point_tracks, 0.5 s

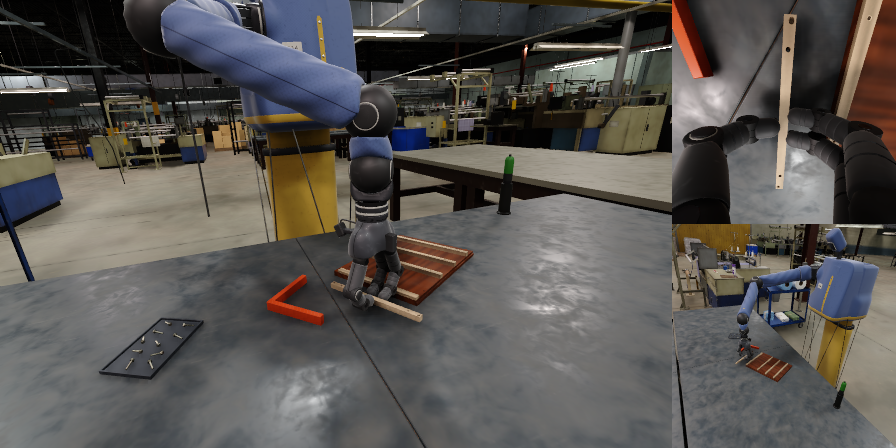R 75 156 641, 5 95 32, 66 -27 70, 7, tips 0 -16 158, 15 13 160, -15 13 160. Base. Camera 374, -6 -95 -31
0: (371.3, 245.2, 0.603)
1: (368.2, 303.2, 0.632)
2: (376.0, 297.3, 0.651)
3: (0.000, -0.016, 0.158)
4: (0.015, 0.013, 0.160)
5: (-0.015, 0.013, 0.160)
base: (0.000, 0.000, 0.000)

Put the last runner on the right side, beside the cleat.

0: (379.4, 214.0, 0.655)
1: (377.5, 268.1, 0.687)
2: (382.7, 264.7, 0.701)
3: (0.000, -0.013, 0.157)
4: (0.015, 0.011, 0.159)
5: (-0.015, 0.011, 0.159)
